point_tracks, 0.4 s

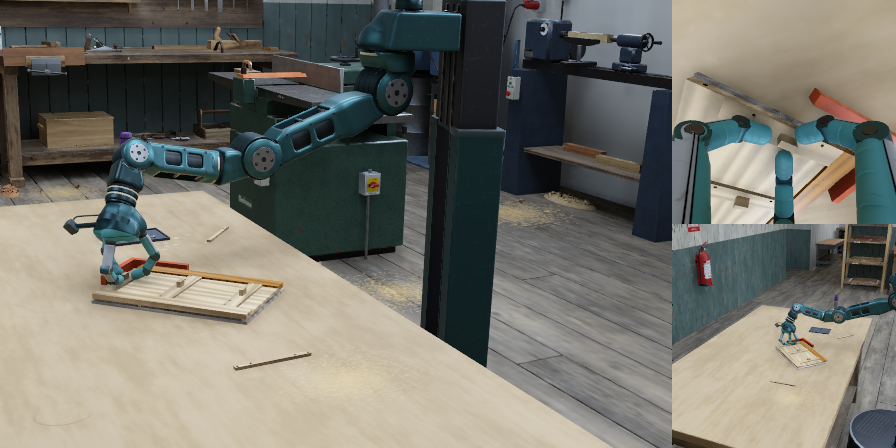R -415 111 1776, 1 95 32, 28 -31 91, 25, tips 0 -22 136, 18 10 137, -17 10 137. Base. Camera 593, 3 -97 -26
0: (118.8, 221.4, 1.738)
1: (118.6, 283.5, 1.756)
2: (129.9, 275.1, 1.797)
3: (0.000, -0.022, 0.136)
4: (0.018, 0.010, 0.137)
5: (-0.017, 0.010, 0.137)
base: (0.000, 0.000, 0.000)

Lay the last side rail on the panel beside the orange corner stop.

0: (118.5, 212.8, 1.733)
1: (117.9, 275.4, 1.750)
2: (130.2, 266.5, 1.794)
3: (0.000, -0.025, 0.138)
4: (0.019, 0.010, 0.136)
5: (-0.019, 0.011, 0.136)
